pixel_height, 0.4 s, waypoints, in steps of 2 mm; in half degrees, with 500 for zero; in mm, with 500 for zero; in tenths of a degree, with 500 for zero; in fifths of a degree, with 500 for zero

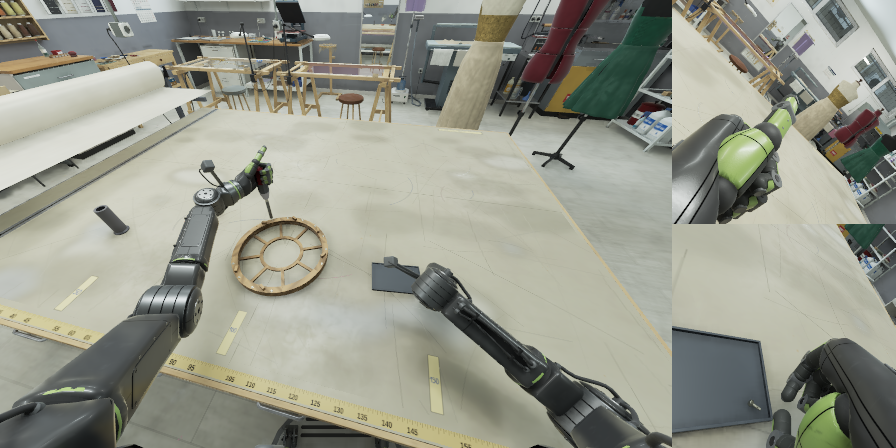R 250 579 315, 4 100 5, 63 -7 78, 1, tips 18 35 106, 18 59 108, 7 43 74, -10 40 66, -21 39 60. L -174 378 611, 98 4 22, 22 5 -98, 0, tips 65 -95 79, 23 -33 63, 5 -30 62, -11 -29 63, -29 -45 75. Base. Head 0 45. Camera 1365, 0 71 70, 100 0 0

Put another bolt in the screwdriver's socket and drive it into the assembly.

R424288393500500500501t500500500i500500500m500500500r500500500l500500500 L279169493500500501500t499499500i500497497m500495495r499497495l500500499 B500500500
